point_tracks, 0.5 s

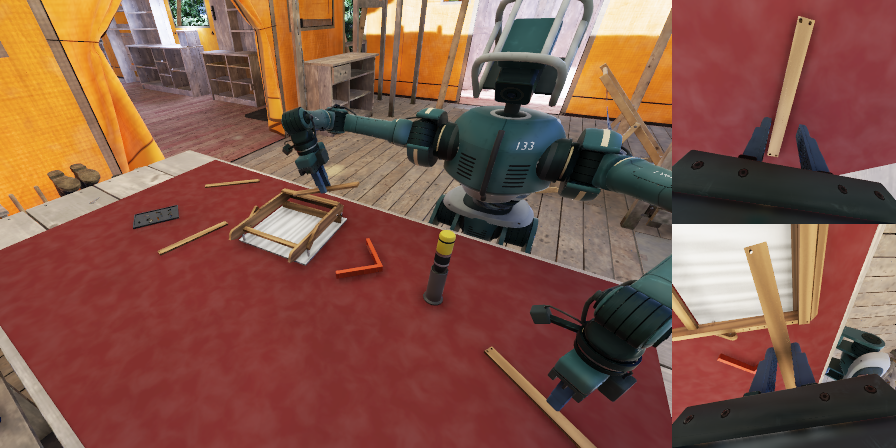R -35 -114 918, 35 78 51, 34 -62 70, 21. L 386 289 508, 2 82 58, 89 -28 36, 36. Base. Camera 598, -2 -82 -57
0: (307.9, 149.9, 0.856)
1: (321.1, 189.2, 0.903)
2: (326.1, 182.0, 0.932)
10: (598.1, 354.0, 0.439)
11: (573.8, 386.3, 0.518)
12: (553.1, 402.1, 0.498)
base: (0.000, 0.000, 0.000)

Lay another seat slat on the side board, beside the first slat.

0: (296.8, 160.5, 0.916)
1: (302.1, 194.6, 0.988)
2: (307.6, 188.3, 1.009)
10: (597.6, 353.4, 0.439)
11: (573.2, 385.8, 0.518)
12: (552.6, 401.6, 0.499)
